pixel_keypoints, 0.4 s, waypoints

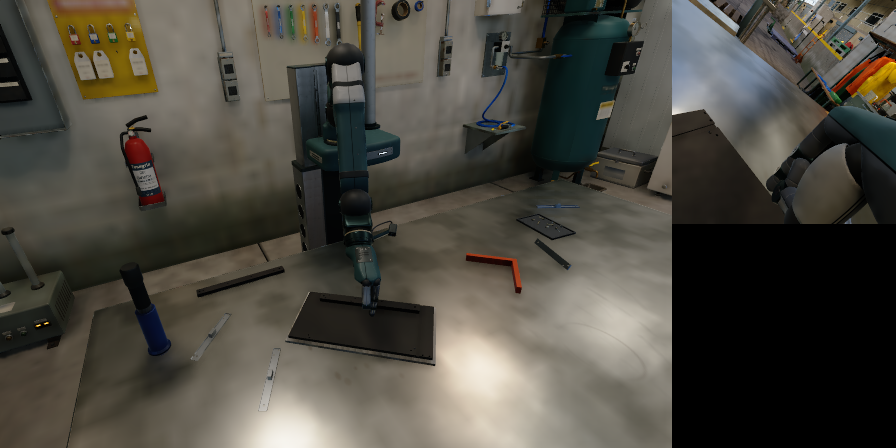R 74 183 771, 6 97 25, 2 25 -97, 0, tips 21 44 80, 17 48 125, 6 44 74. Base. Camera 600, -5 -88 -47

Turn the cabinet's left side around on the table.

R579592398581677390584685387t500500500i500500500m500500499 B500500500
